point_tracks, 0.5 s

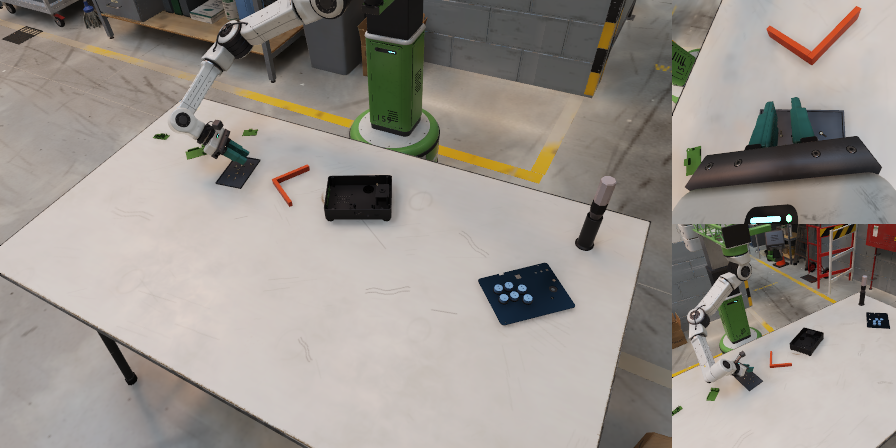R -306 -222 1725, 80 45 40, -14 79 -60, 22. Base. Camera 1897, -9 -68 -73
0: (209.8, 137.0, 1.677)
1: (243.9, 151.3, 1.738)
2: (240.7, 160.4, 1.712)
base: (0.000, 0.000, 0.000)

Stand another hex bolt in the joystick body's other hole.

0: (213.9, 116.9, 1.636)
1: (241.5, 143.3, 1.698)
2: (232.4, 151.5, 1.681)
